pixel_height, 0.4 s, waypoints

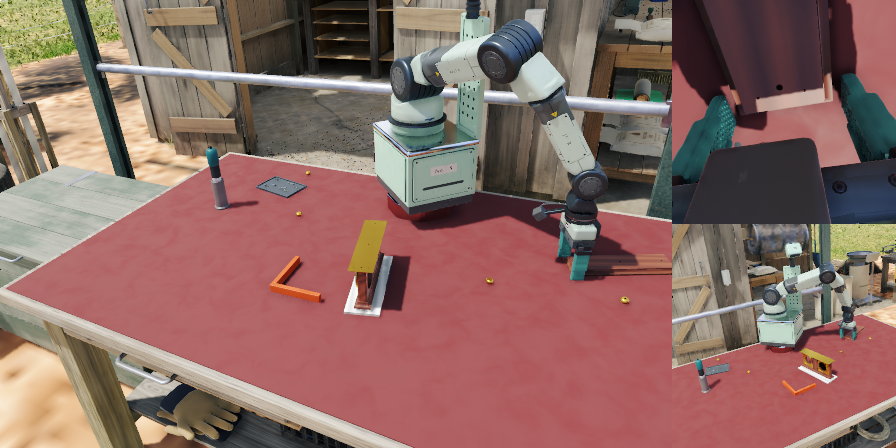R 512 748 1038, -1 100 0, -6 0 -100, 86. Camera 760, -3 50 87, 100 7 0

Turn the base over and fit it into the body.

R570262012500500500497
